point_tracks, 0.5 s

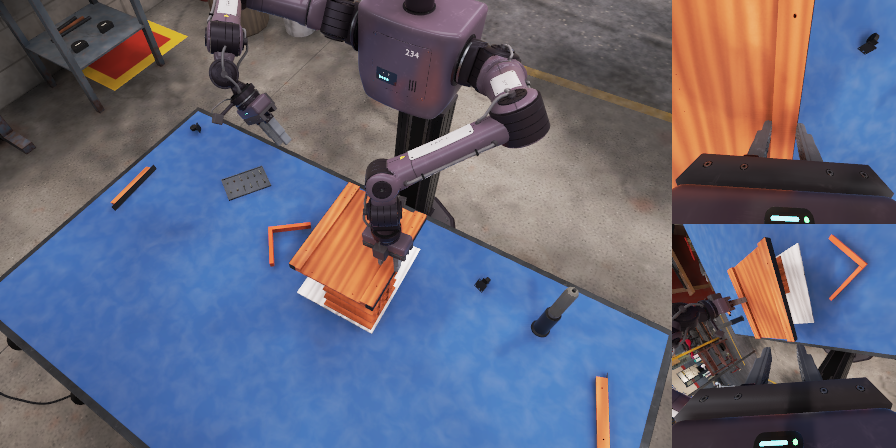R -138 -215 1161, 60 67 43, -51 -9 85, 35. L 134 98 1147, 14 61 78, 84 34 -42, 34. Base. Camera 1186, -4 -56 -83
0: (248.5, 101.6, 1.110)
1: (285.5, 137.8, 1.138)
2: (276.5, 139.3, 1.185)
10: (385.7, 233.8, 1.053)
11: (398.0, 265.9, 1.136)
12: (378.9, 257.9, 1.158)
base: (0.000, 0.000, 0.000)

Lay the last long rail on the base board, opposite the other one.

0: (248.5, 102.0, 1.110)
1: (285.4, 138.2, 1.138)
2: (276.4, 139.7, 1.185)
10: (385.9, 234.3, 1.053)
11: (400.2, 267.2, 1.134)
12: (377.5, 257.7, 1.160)
